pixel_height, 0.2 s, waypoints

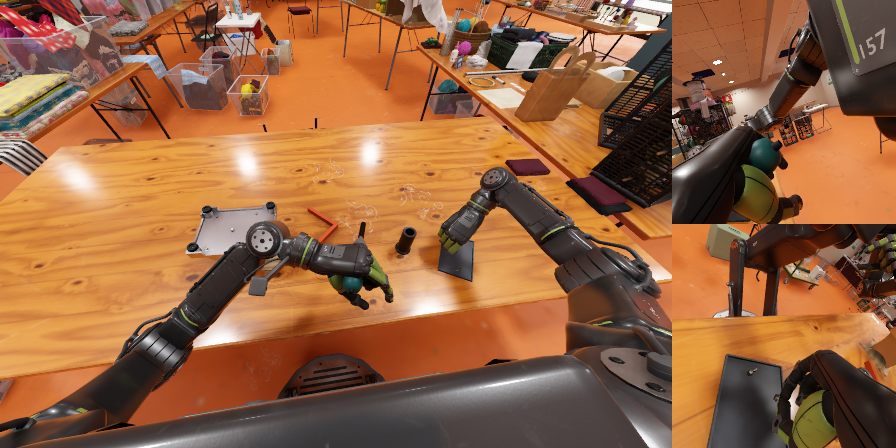R 348 582 357, -3 100 -3, -75 -4 -66, 0, tips 18 40 105, 20 54 107, 6 44 69, -10 42 61, -22 40 55. L 70 405 142, 58 72 -40, -79 61 -4, 21, tips 15 -22 125, 15 -71 125, 6 -44 74, -9 -37 71, -21 -33 68. Base. Head -8 52. Camera 611, 0 79 62, 100 0 0

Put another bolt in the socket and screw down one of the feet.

R453242063500500500500t500506498i501495497m500500499r500500500l500501499 L374299207501500500499t500499499i500500500m500499499r499494489l499493484 B500500500 E498500
